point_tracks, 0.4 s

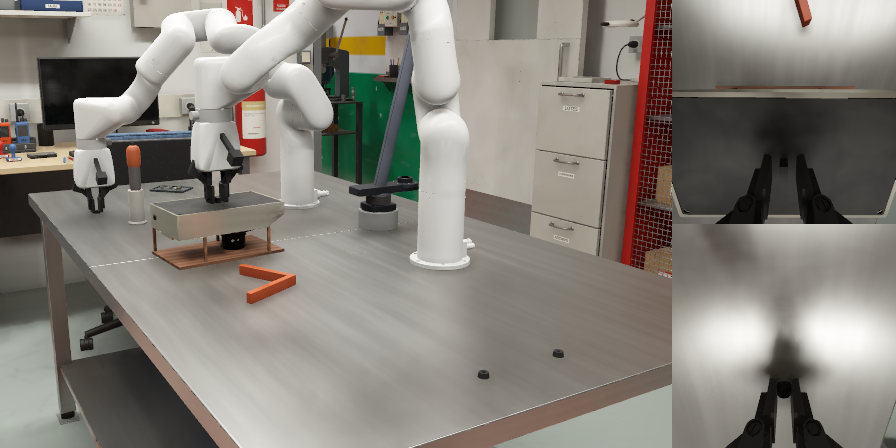R -655 -58 1984, 0 97 24, -87 12 -49, 13. L -258 -72 1576, 0 97 23, -82 14 -56, 25. Camera 439, 0 -97 -23
0: (91.7, 158.2, 1.956)
1: (101.4, 201.2, 1.993)
2: (88.8, 202.5, 1.976)
10: (213.6, 134.3, 1.548)
11: (206.4, 190.8, 1.563)
12: (225.1, 188.6, 1.588)

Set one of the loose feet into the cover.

0: (90.7, 153.3, 1.951)
1: (99.5, 196.6, 1.986)
2: (89.0, 197.7, 1.972)
10: (213.3, 128.1, 1.542)
11: (206.1, 185.0, 1.557)
12: (224.9, 182.8, 1.582)
